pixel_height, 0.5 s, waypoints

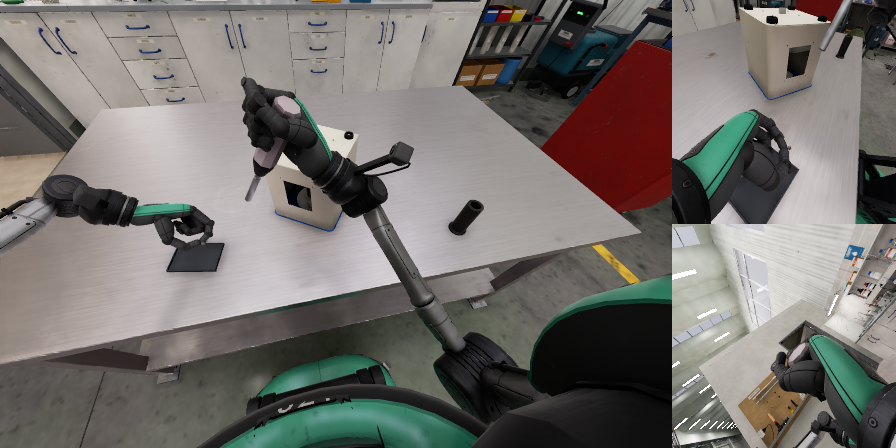R -114 130 254, -76 -45 -47, -28 -43 86, 0, tips 36 65 101, 20 36 70, 6 35 70, -9 30 68, -21 28 67. L -284 443 259, 48 77 -42, -57 -9 -82, 0, tips 18 -41 106, 19 -53 108, 7 -45 63, -10 -43 56, -22 -42 51. Base. Camera 510, 3 81 59, 100 -3 0

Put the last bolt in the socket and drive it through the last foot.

R225111374500500498500t498506496i501506483m499508485r498510483l498512481 L212233082481490480501t500497498i500504498m500500501r500500500l501500501 B500500500
